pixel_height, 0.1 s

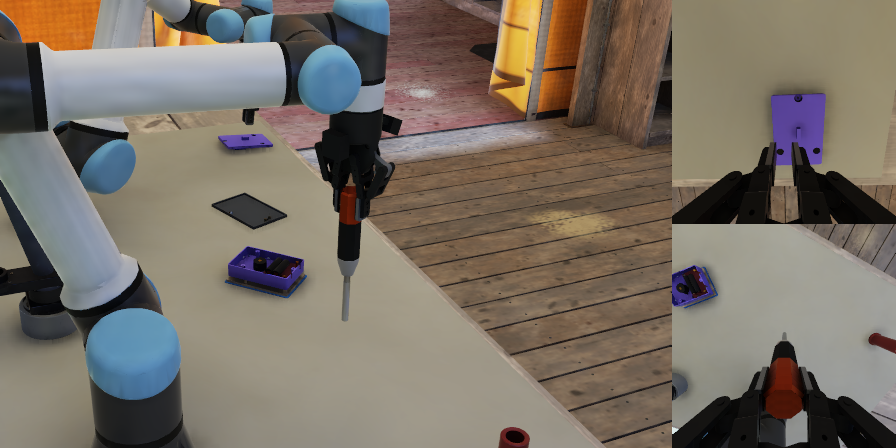R 46 559 1179, 0 100 1, 76 1 -66, 32. L -191 782 2140, -8 100 -4, -40 1 92, 17. Camera 876, 2 45 89, 100 -4 0

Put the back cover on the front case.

R351198318500500500490 L247115080501497499500
